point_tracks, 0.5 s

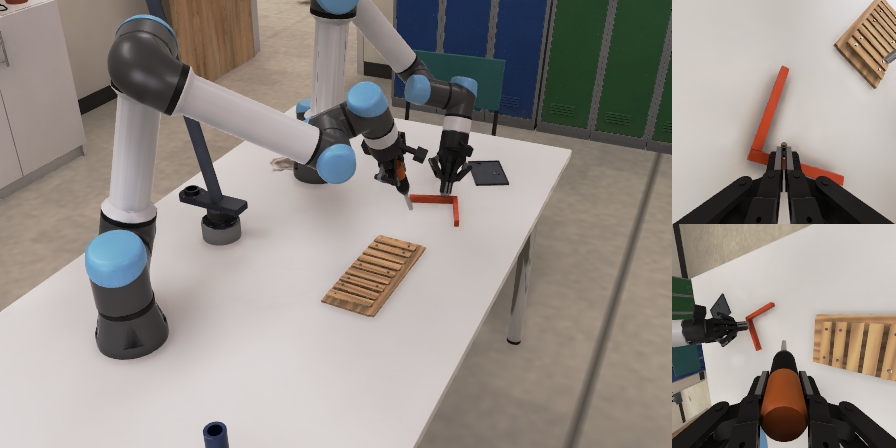R 142 -122 1720, 29 47 83, -38 85 -35, 32. L 302 -102 2014, -17 99 2, -94 -16 -32, 2. Camera 1013, -2 -85 -52
0: (383.6, 142.1, 1.620)
1: (399.8, 161.8, 1.729)
2: (391.9, 180.3, 1.711)
10: (452.9, 142.4, 2.012)
11: (441.8, 184.9, 2.010)
12: (448.9, 186.3, 2.017)

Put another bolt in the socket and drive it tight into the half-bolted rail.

0: (383.6, 141.9, 1.619)
1: (398.5, 164.6, 1.725)
2: (393.2, 176.9, 1.713)
10: (436.6, 160.6, 1.959)
11: (420.6, 201.6, 1.940)
12: (428.0, 203.5, 1.935)
